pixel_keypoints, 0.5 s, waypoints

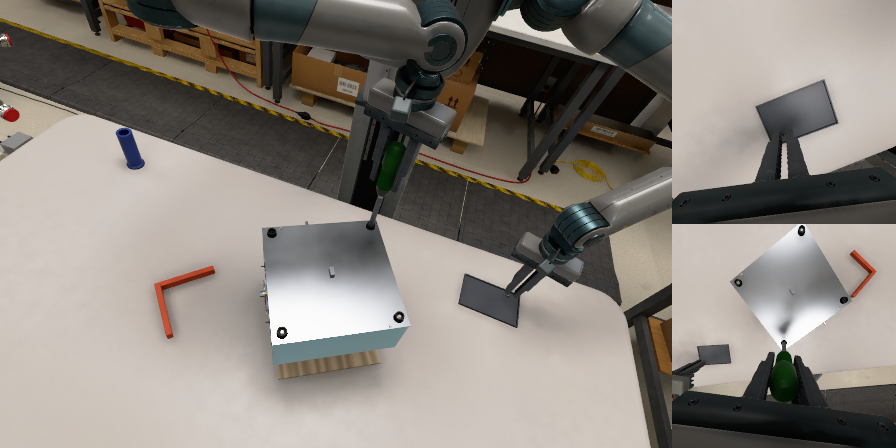R 93 -84 682, -13 62 77, -82 -51 26, 35. L 439 163 918, -13 62 77, -81 -51 28, 9. Base. Camera 805, 13 -62 -77

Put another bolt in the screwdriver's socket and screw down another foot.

R565353507559442507538425504 L703558500669591501682604499 B500500500
